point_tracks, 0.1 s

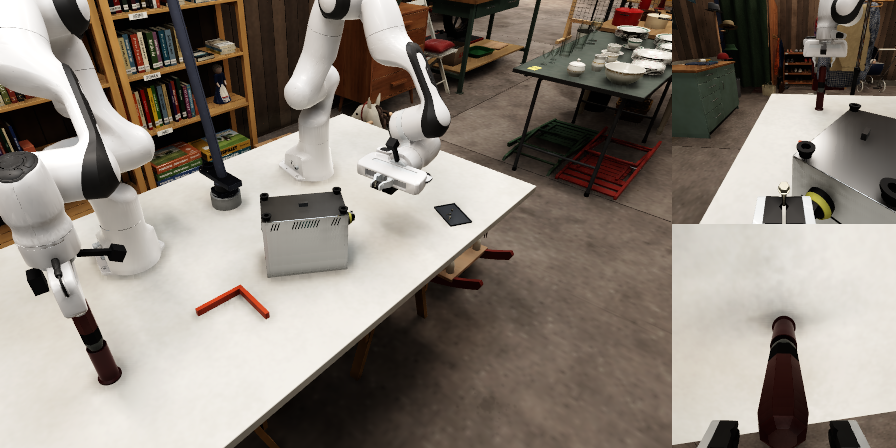R -490 138 849, 0 81 59, 56 49 -67, 56. L 111 -104 1205, -63 50 -59, -77 -37 52, 2. Camera 847, 0 -81 -58
0: (50.7, 246.6, 0.779)
1: (70.9, 284.7, 0.875)
2: (77.7, 308.8, 0.824)
10: (401.0, 164.9, 1.276)
11: (373.1, 182.5, 1.211)
12: (379.9, 185.2, 1.199)

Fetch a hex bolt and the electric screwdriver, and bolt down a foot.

0: (54.3, 254.9, 0.790)
1: (74.0, 291.5, 0.886)
2: (80.6, 315.9, 0.835)
10: (401.0, 164.9, 1.276)
11: (372.7, 182.3, 1.212)
12: (380.4, 185.3, 1.199)
